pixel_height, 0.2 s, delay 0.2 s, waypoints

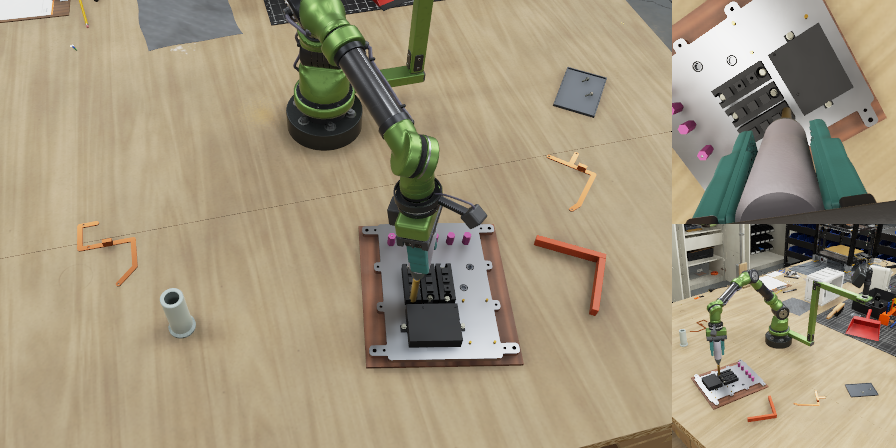R 145 858 594, 16 98 -6, -34 0 -94, 40. Camera 1033, 0 79 61, 100 0 0

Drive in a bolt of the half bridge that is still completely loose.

R422254171500500500491
